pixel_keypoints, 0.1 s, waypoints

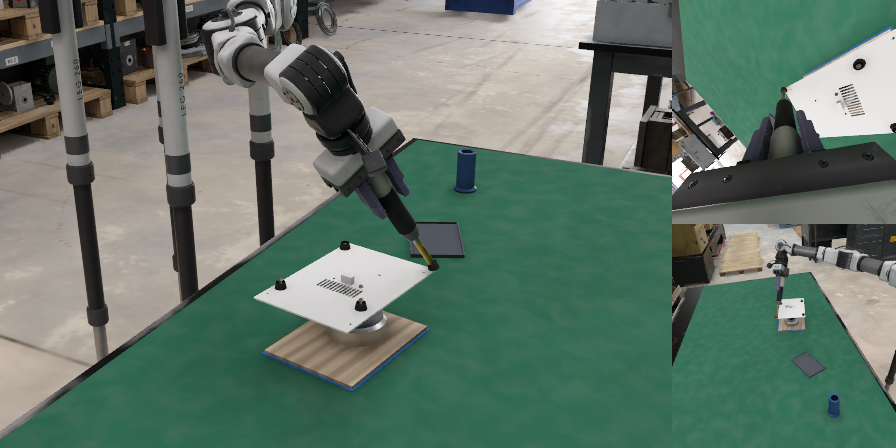R 72 -35 1165, 45 61 65, -70 69 -17, 34. Base. Camera 670, -1 -92 -40

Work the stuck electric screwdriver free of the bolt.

R514368498554455495544470499 B500500500
